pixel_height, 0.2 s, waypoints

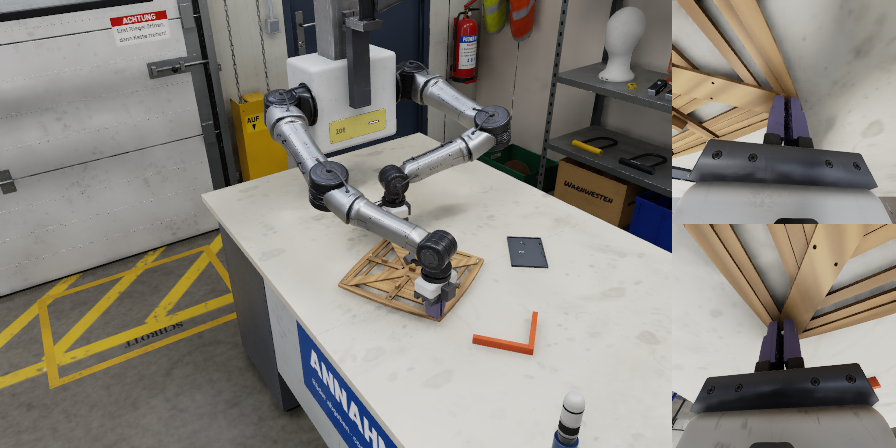R 184 871 1048, 0 100 1, 74 -1 67, 5. L 118 871 1412, -1 100 0, -31 0 95, 5. Base. Camera 896, -3 51 86, 100 6 0

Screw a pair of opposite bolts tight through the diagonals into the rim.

R432314006500577500495 L394236008500576499495
